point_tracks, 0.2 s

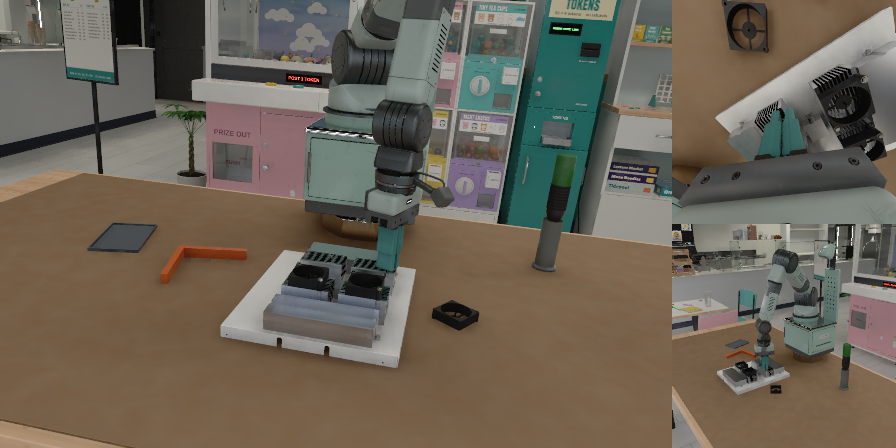R 86 60 899, -7 94 33, -54 25 -80, 6. Camera 428, 7 -94 -33
0: (394.5, 189.5, 0.859)
1: (390.7, 257.0, 0.909)
2: (383.3, 261.7, 0.888)

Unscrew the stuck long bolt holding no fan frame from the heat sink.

0: (394.5, 189.5, 0.859)
1: (389.8, 257.5, 0.907)
2: (384.3, 261.2, 0.890)
